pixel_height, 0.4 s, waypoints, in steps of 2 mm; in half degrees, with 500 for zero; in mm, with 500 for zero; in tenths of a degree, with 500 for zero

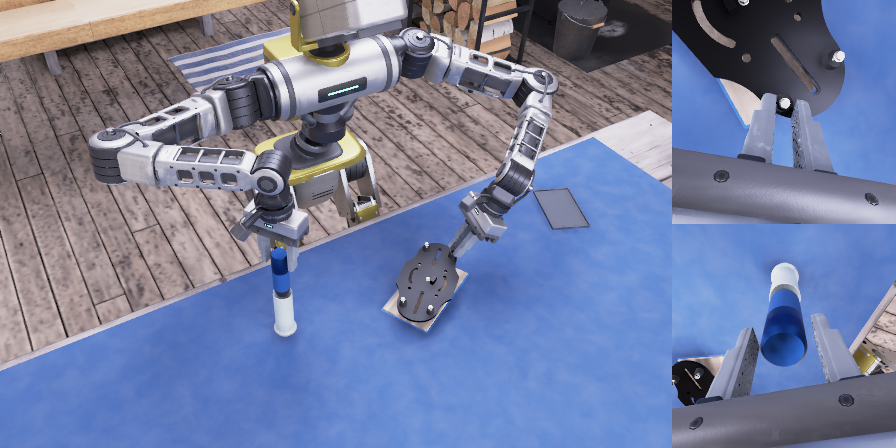R -108 885 866, 0 100 0, -90 0 44, 46. L 271 1028 1040, -47 88 -10, -28 -4 96, 15. Base. Camera 1854, 0 68 74, 100 0 0

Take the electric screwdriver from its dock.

R279274462500500500500 B500500500
